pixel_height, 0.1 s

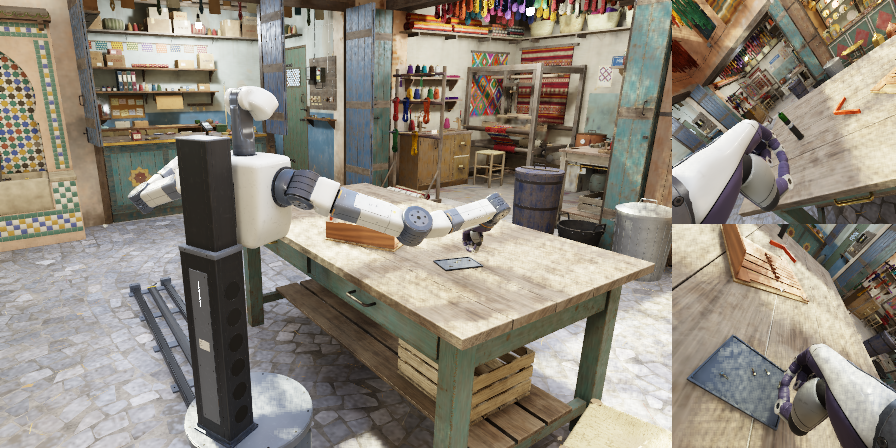R 479 566 1555, 0 100 0, -27 0 96, 0, tips 17 40 106, 19 53 108, 6 43 71, -10 41 63, -21 39 57. L -434 357 2067, 29 91 31, -63 42 -65, 0, tips 18 -40 106, 20 -51 108, 7 -44 64, -10 -42 57, -21 -41 52. Base. Camera 609, 0 28 96, 100 1 0

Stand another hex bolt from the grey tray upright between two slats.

R470245068500500500500t500500499i500498499m500500500r500500500l500500500 L240171252t501496498i500504497m500500500r500500500l501501501 B500500500
